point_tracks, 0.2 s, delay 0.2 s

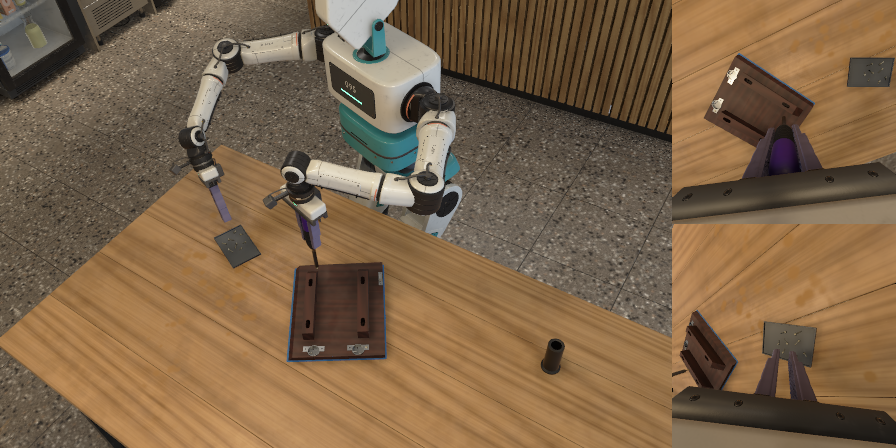R -336 -23 1948, 32 88 34, -35 -23 91, 17. L -65 39 1675, 11 66 74, -63 -53 56, 31. Base. Camera 1479, -10 -67 -74
0: (209.5, 179.9, 1.906)
1: (225.9, 216.8, 1.931)
2: (223.6, 214.2, 1.964)
10: (303.7, 206.8, 1.586)
11: (304.3, 232.7, 1.689)
12: (316.3, 243.3, 1.661)
base: (0.000, 0.000, 0.000)

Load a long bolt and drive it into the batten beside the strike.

0: (211.6, 189.0, 1.881)
1: (223.6, 224.7, 1.935)
2: (225.0, 218.8, 1.961)
10: (317.1, 236.2, 1.537)
11: (317.8, 262.0, 1.638)
12: (328.5, 271.7, 1.613)
